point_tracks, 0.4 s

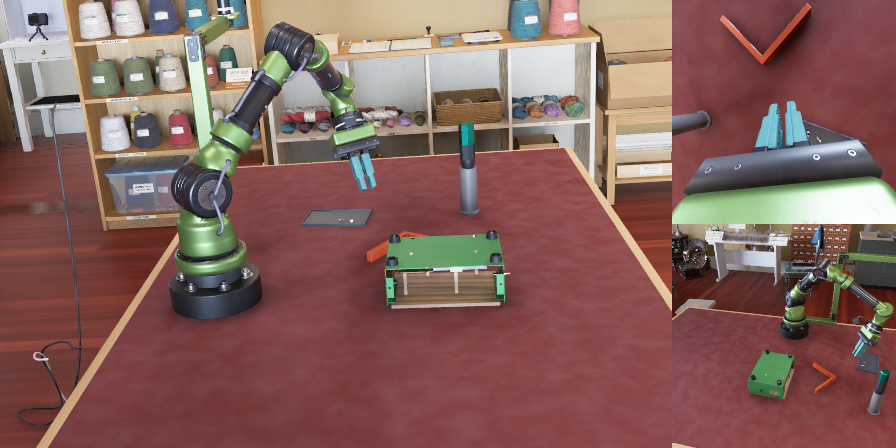R 67 -87 1930, 29 96 -7, -94 27 -20, 11. Camera 680, -8 -94 -34
0: (349.8, 129.9, 1.938)
1: (372.6, 180.7, 1.933)
2: (359.1, 184.5, 1.927)

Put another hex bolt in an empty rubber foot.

0: (342.3, 138.3, 1.994)
1: (356.1, 190.8, 2.001)
2: (342.4, 192.6, 1.998)
